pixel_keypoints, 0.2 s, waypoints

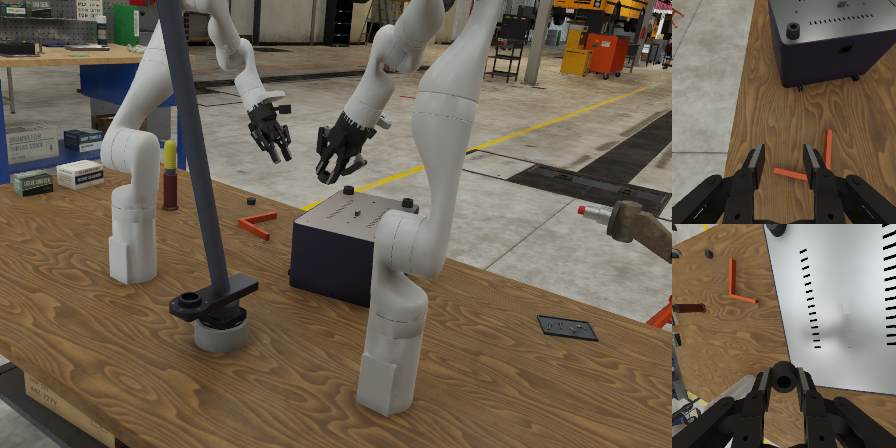R -16 -120 1344, -45 72 54, 69 66 -30, 27. L -156 -196 1693, 41 91 -3, -57 23 -79, 43. Camera 627, 10 -93 -35

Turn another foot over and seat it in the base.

R503357498480423494492435495 L424344516430407524444401523
